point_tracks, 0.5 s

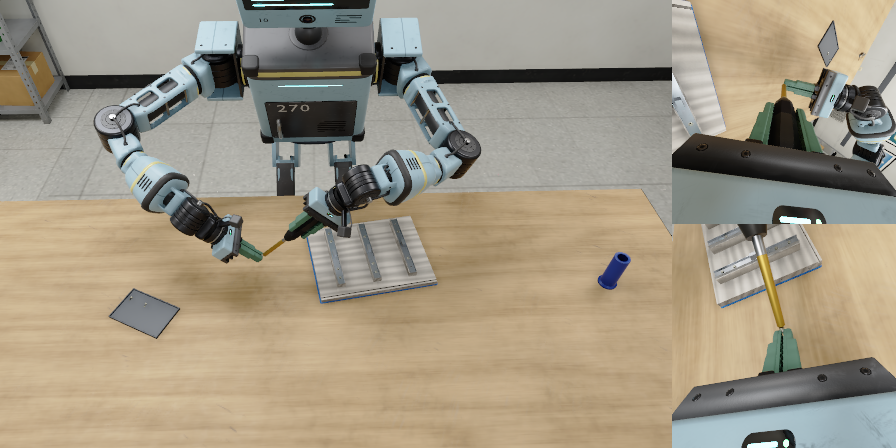R -204 83 1338, 68 48 55, 3 73 -68, 2. L -89 14 1265, -70 49 52, -71 -46 -53, 29. Base. Camera 1871, 0 -68 -73
0: (218.9, 233.0, 1.271)
1: (256.4, 251.7, 1.345)
2: (255.8, 258.1, 1.330)
10: (333.0, 203.7, 1.203)
11: (291.0, 223.9, 1.252)
12: (306.0, 233.2, 1.278)
base: (0.000, 0.000, 0.000)

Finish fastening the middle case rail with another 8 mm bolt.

0: (220.6, 232.6, 1.272)
1: (257.9, 251.6, 1.345)
2: (257.4, 257.6, 1.331)
10: (333.0, 203.6, 1.203)
11: (295.5, 226.5, 1.259)
12: (301.6, 230.3, 1.270)
